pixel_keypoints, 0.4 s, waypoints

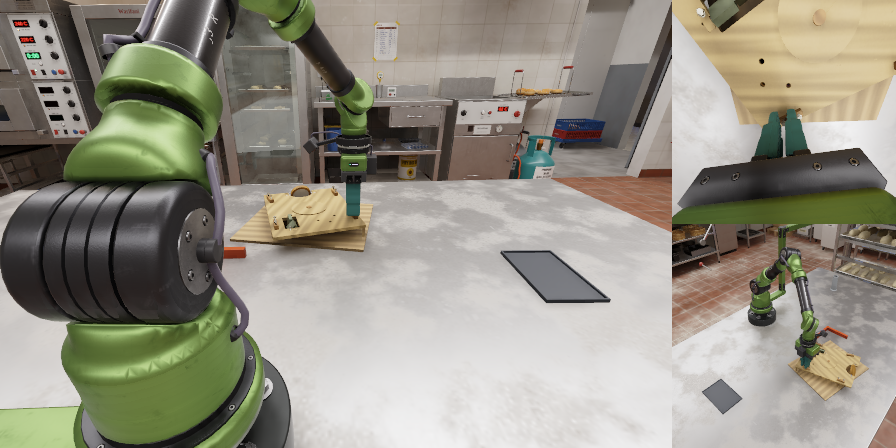R 37 -34 671, 1 91 42, 4 -42 91, 11. Camera 314, -1 -90 -43

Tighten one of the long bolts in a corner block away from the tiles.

R516392495521479499512472492
